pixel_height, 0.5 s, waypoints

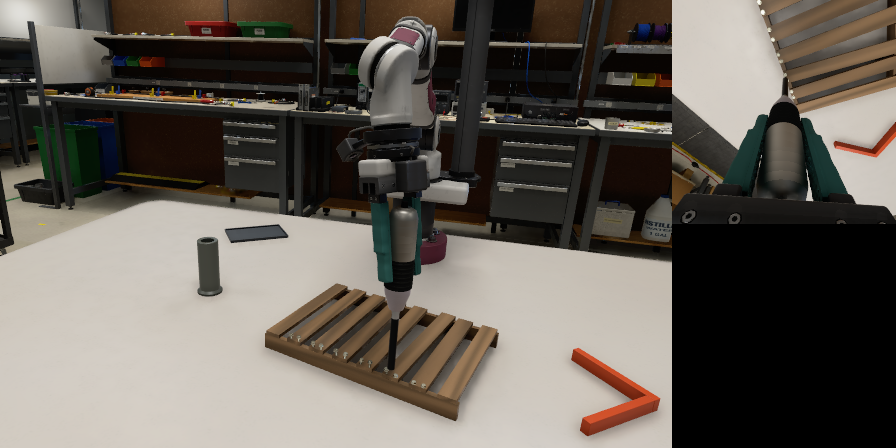R 88 240 566, 11 98 -16, 83 0 56, 36. Camera 428, 1 31 95, 100 -3 0

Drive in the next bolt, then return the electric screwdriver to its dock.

R382242214500513500489
